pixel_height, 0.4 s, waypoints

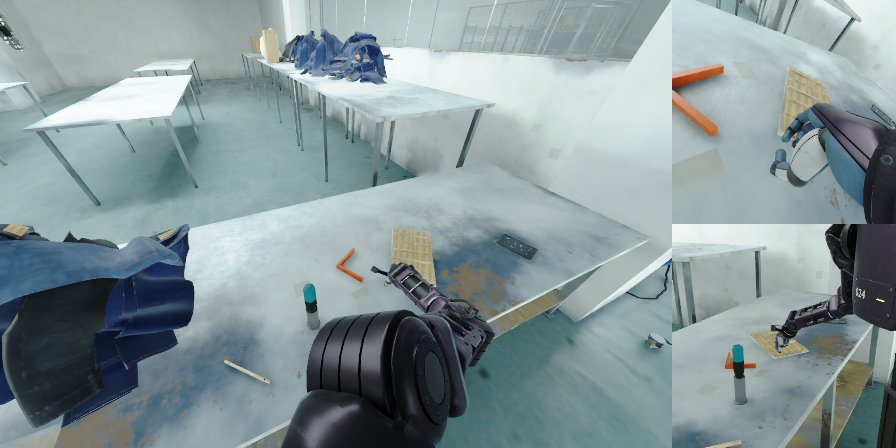R 192 721 542, -20 97 10, 47 0 88, 5, tips 15 27 90, 15 52 92, 6 37 62, -8 34 55, -18 33 49. Base. Head -70 39. Camera 788, 0 63 77, 100 0 0

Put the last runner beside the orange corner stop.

R386280068500500500501t500500500i500500500m500500500r500500500l500500500 B577575456 E501500
